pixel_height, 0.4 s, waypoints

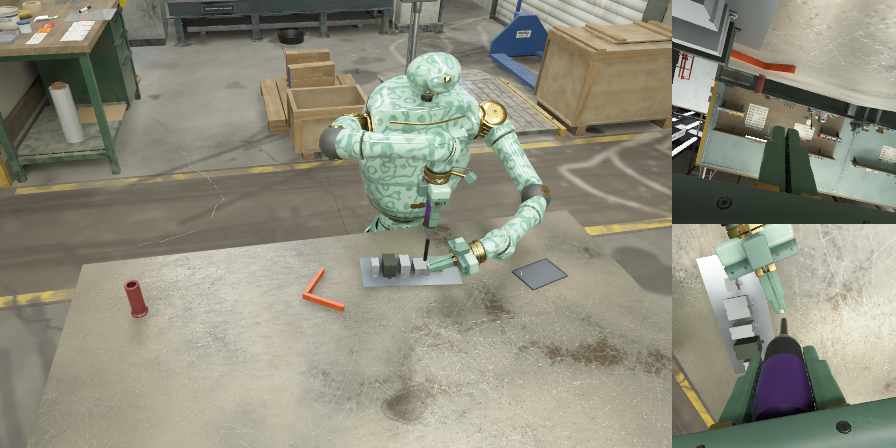R 263 798 1114, 0 100 0, 10 0 -100, 37. L 287 977 1118, -95 24 -21, 23 6 -97, 2. Base. Camera 1090, 1 59 80, 100 -1 0

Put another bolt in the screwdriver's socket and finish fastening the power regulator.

R430217290500500500484 L428266114493501502498 B500500500
